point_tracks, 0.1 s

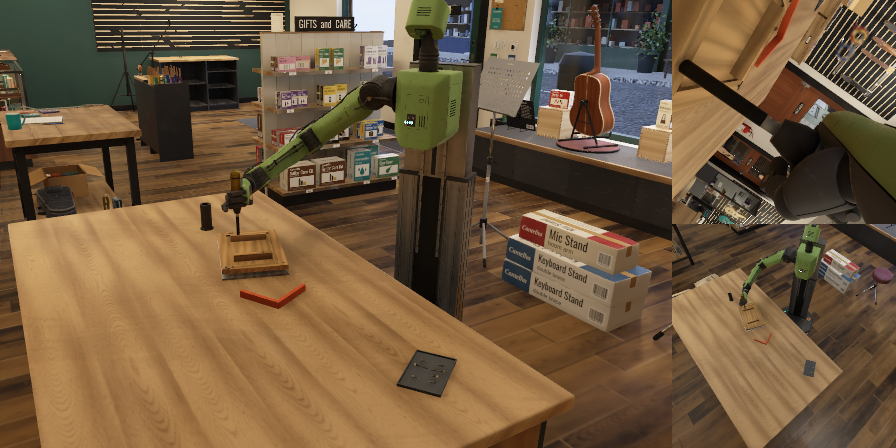R -375 -65 1865, -82 23 -52, 57 33 -75, 0, tips 35 64 102, 20 38 67, 5 37 67, -9 34 61. Base. Camera 750, 1 -94 -34
0: (251.1, 194.9, 1.927)
1: (216.2, 201.7, 1.872)
2: (218.8, 203.6, 1.857)
3: (0.035, 0.064, 0.102)
4: (0.020, 0.038, 0.067)
5: (0.005, 0.037, 0.067)
6: (-0.009, 0.034, 0.061)
base: (0.000, 0.000, 0.000)

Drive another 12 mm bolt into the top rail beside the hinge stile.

0: (251.1, 196.1, 1.929)
1: (216.1, 202.7, 1.874)
2: (218.7, 204.6, 1.859)
3: (0.035, 0.065, 0.102)
4: (0.022, 0.047, 0.057)
5: (0.005, 0.045, 0.061)
6: (-0.010, 0.042, 0.054)
